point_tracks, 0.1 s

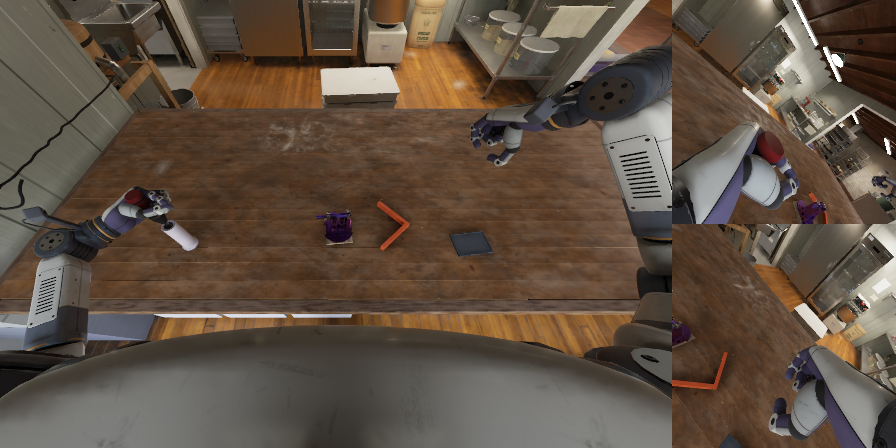R 331 -157 507, 0 53 85, -34 -80 50, 17, tips 17 24 107, 17 69 108, 6 44 74, -10 41 66, -21 39 59. L -409 -61 551, 99 -9 8, 12 85 -52, 0, tips 16 -23 123, 20 -31 117, 7 -42 76, -10 -39 75, -22 -36 73. Base. Head 0 58. Camera 654, 0 -53 -85
0: (517.8, 101.0, 0.405)
1: (486.7, 159.0, 0.498)
2: (475.7, 148.4, 0.516)
3: (0.017, 0.024, 0.107)
4: (0.017, 0.069, 0.108)
5: (0.006, 0.044, 0.074)
6: (-0.010, 0.041, 0.066)
7: (-0.021, 0.039, 0.059)
10: (116.5, 202.3, 0.542)
11: (167.6, 201.4, 0.546)
12: (169.8, 194.9, 0.557)
13: (0.016, -0.023, 0.123)
14: (0.020, -0.031, 0.117)
15: (0.007, -0.042, 0.076)
16: (-0.010, -0.039, 0.075)
17: (-0.022, -0.036, 0.073)
base: (0.000, 0.000, 0.000)
head: (0.002, 1.013)

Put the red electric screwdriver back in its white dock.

0: (518.1, 101.1, 0.405)
1: (487.0, 159.1, 0.497)
2: (475.9, 148.5, 0.516)
10: (116.6, 202.6, 0.542)
11: (168.0, 201.9, 0.547)
12: (170.1, 195.5, 0.558)
13: (0.018, -0.033, 0.122)
14: (0.023, -0.022, 0.110)
15: (0.007, -0.042, 0.073)
16: (-0.010, -0.041, 0.066)
17: (-0.021, -0.039, 0.059)
head: (0.004, 1.013)
